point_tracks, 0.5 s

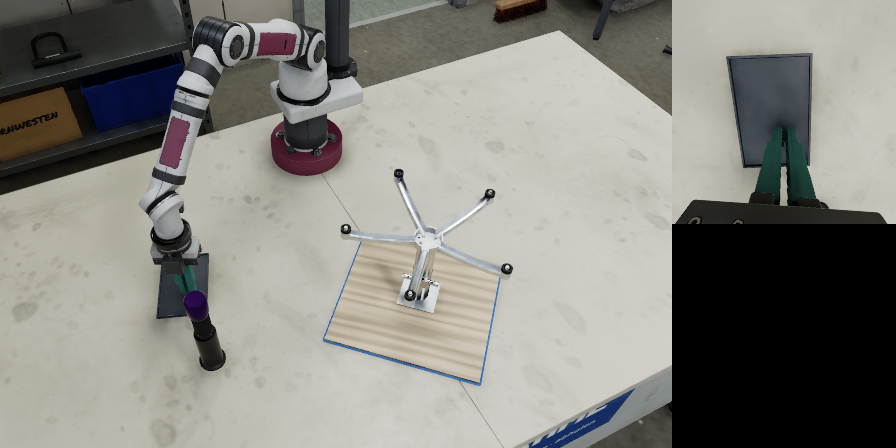R -289 126 1212, 1 66 75, 100 1 -2, 5. Camera 1014, 0 -66 -75
0: (175.2, 248.6, 1.122)
1: (181.0, 287.3, 1.212)
2: (193.8, 287.5, 1.212)

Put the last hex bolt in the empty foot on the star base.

0: (185.2, 236.8, 1.094)
1: (198.9, 272.1, 1.192)
2: (208.8, 272.7, 1.188)
